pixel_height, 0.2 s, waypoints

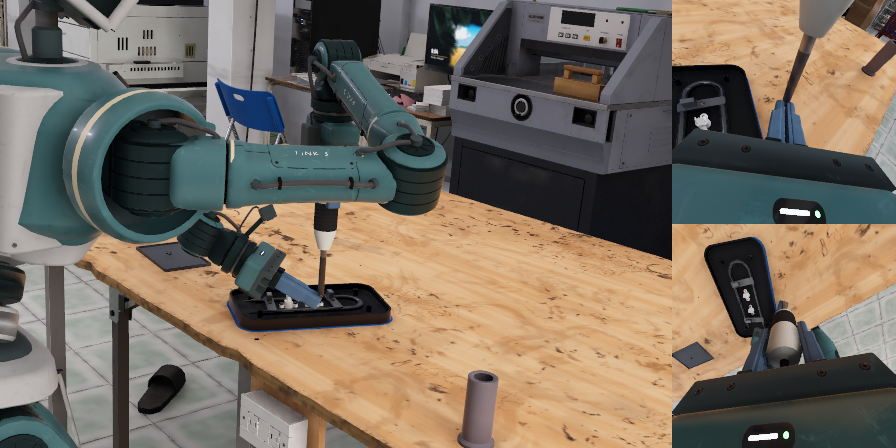R 10 356 1361, 0 100 1, 36 1 -93, 37. L -4 528 1364, 89 43 -13, -15 0 -99, 2. Base. Camera 592, 2 28 96, 100 -6 0

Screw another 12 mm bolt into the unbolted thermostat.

R327195237500520501463 L312298064500500500501 B500500500
